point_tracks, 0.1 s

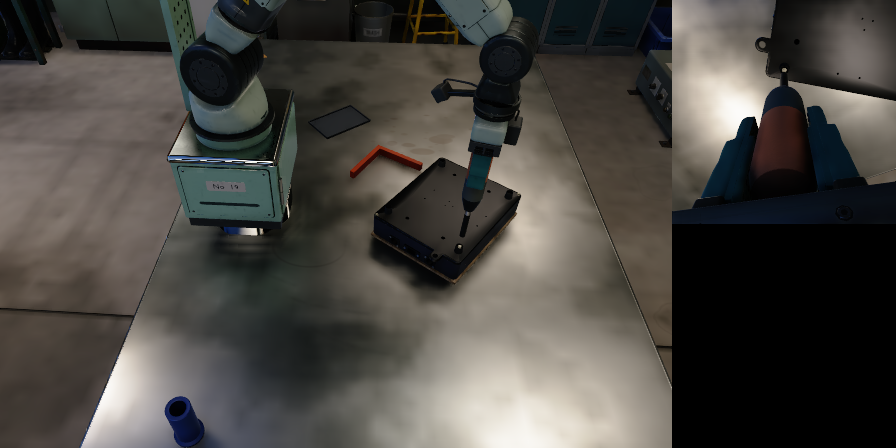R 244 -87 889, 0 71 70, 33 -66 67, 37. Camera 831, -1 -71 -71
0: (492.4, 112.0, 0.804)
1: (474.6, 182.3, 0.870)
2: (479.5, 162.5, 0.908)

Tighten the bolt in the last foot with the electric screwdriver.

0: (491.0, 118.0, 0.812)
1: (475.1, 180.6, 0.890)
2: (476.8, 173.7, 0.903)
